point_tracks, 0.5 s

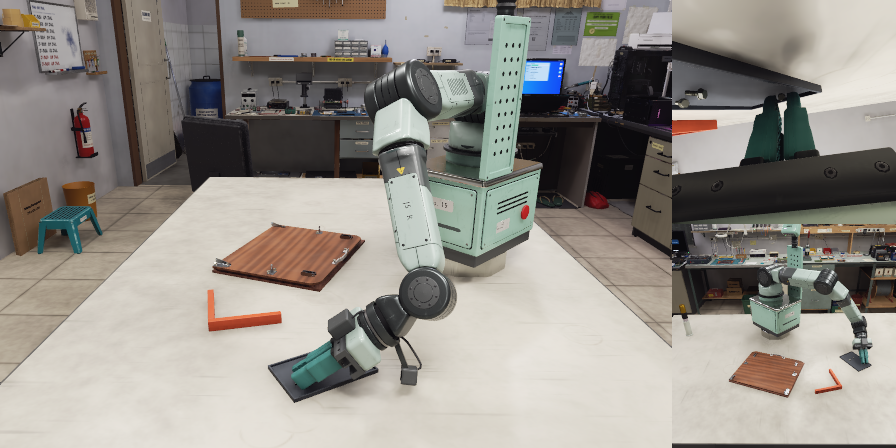R -49 225 765, -81 56 19, 1 34 -94, 9. Camera 487, 1 -94 -33
0: (368.0, 331.7, 0.743)
1: (302.8, 367.7, 0.779)
2: (301.9, 379.4, 0.752)

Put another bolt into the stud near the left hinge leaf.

0: (367.1, 326.0, 0.740)
1: (302.6, 364.0, 0.775)
2: (301.8, 374.3, 0.751)
